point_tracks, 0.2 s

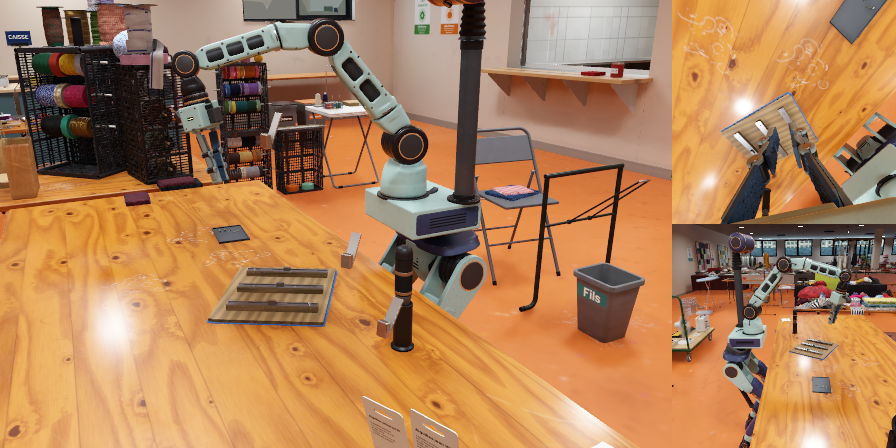R -302 -128 1517, 24 94 23, 36 -30 88, 20. Base. Camera 620, -2 -95 -31
0: (204.0, 127.7, 1.490)
1: (213.5, 175.2, 1.499)
2: (221.7, 171.7, 1.534)
base: (0.000, 0.000, 0.000)

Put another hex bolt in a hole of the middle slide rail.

0: (200.9, 127.2, 1.520)
1: (210.6, 173.5, 1.522)
2: (220.6, 170.2, 1.555)
